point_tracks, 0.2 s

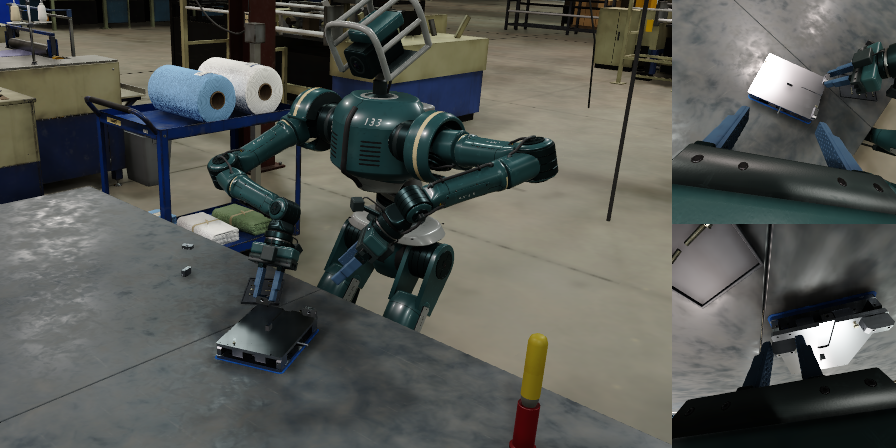R -170 170 1716, -22 96 -18, 94 15 -32, 31. L 13 94 1514, -68 64 34, 15 -33 93, 90. Base. Camera 816, 3 -94 -34
0: (275.6, 245.6, 1.737)
1: (254.5, 292.0, 1.724)
2: (273.7, 295.9, 1.707)
10: (381.1, 231.1, 1.473)
11: (344.5, 257.6, 1.565)
12: (337.3, 278.0, 1.463)
base: (0.000, 0.000, 0.000)

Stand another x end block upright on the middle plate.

0: (275.9, 247.1, 1.739)
1: (257.2, 294.0, 1.725)
2: (271.8, 296.9, 1.712)
10: (381.3, 231.1, 1.473)
11: (344.7, 257.6, 1.565)
12: (337.4, 278.0, 1.463)
